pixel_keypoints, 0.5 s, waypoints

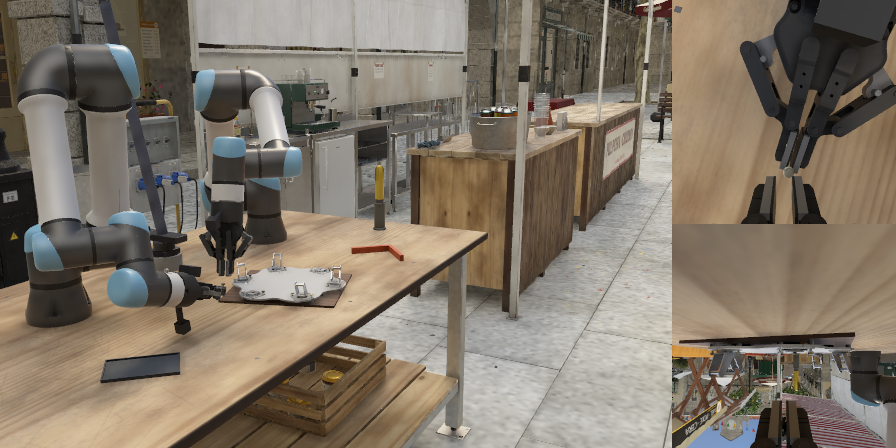R -276 154 1562, 48 10 87, -87 -10 49, 3. L -259 97 1581, -3 100 1, -97 -4 23, 11. Camera 576, -2 -97 -23

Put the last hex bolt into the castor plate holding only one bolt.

R345596500383599501378596499 L390496504
